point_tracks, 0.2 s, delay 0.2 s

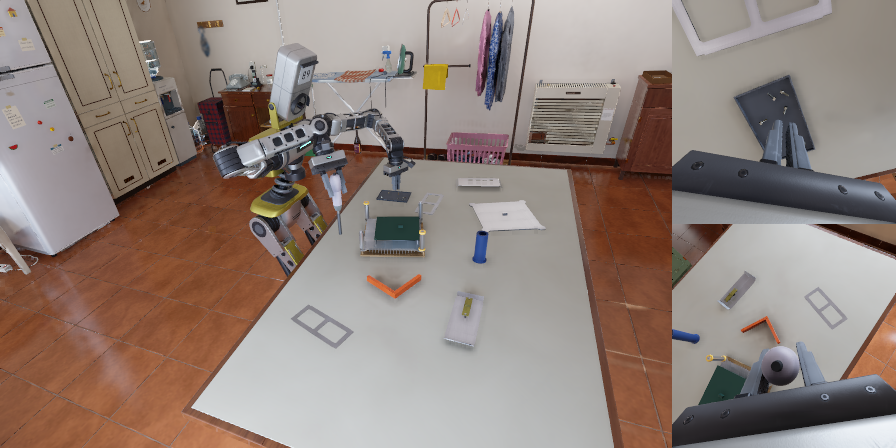R 5 -103 1224, 31 95 -3, -91 29 -31, 35. L 280 -172 1800, 9 85 52, -82 36 -44, 7. Base. Camera 873, -9 -85 -52
0: (324.7, 154.5, 1.227)
1: (344.2, 188.2, 1.232)
2: (328.6, 192.7, 1.215)
10: (394.9, 162.0, 1.737)
11: (392.9, 186.9, 1.794)
12: (397.4, 185.1, 1.806)
base: (0.000, 0.000, 0.000)

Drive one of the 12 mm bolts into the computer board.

0: (324.6, 154.2, 1.227)
1: (341.3, 188.7, 1.229)
2: (331.4, 191.5, 1.218)
10: (395.0, 166.6, 1.749)
11: (392.9, 191.3, 1.806)
12: (397.5, 189.3, 1.818)
